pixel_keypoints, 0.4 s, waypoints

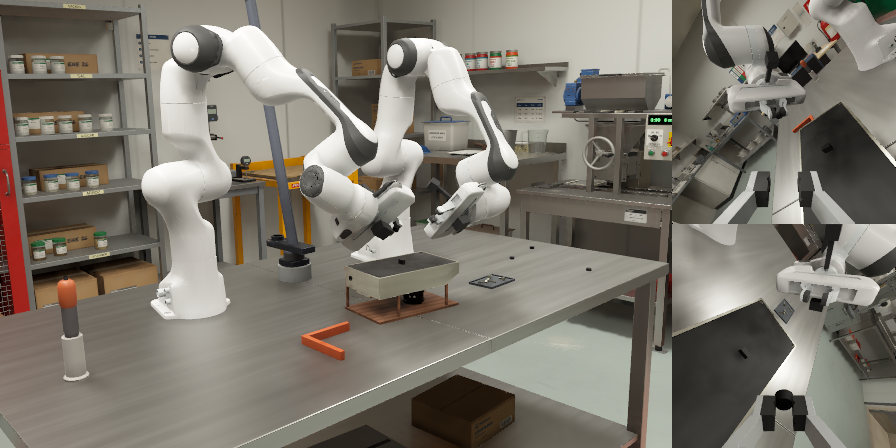R 136 8 1582, 67 35 66, 69 -62 -37, 14. L 261 -23 1715, -75 17 -64, -43 61 67, 23. Camera 1297, -3 -98 -19

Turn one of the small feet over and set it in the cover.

R529453501546514486553508493 L644473540613498544621484544
